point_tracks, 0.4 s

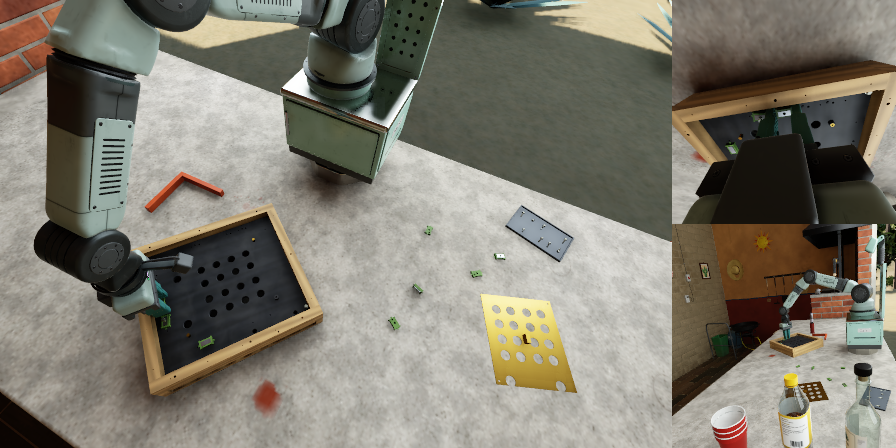R -336 150 575, -7 54 84, -44 -77 46, 22. Camera 644, 6 -54 -84
0: (125.6, 277.5, 0.474)
1: (160.0, 312.2, 0.565)
2: (156.1, 292.4, 0.585)

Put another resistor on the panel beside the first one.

0: (126.5, 278.3, 0.477)
1: (160.3, 311.4, 0.569)
2: (156.9, 294.3, 0.586)
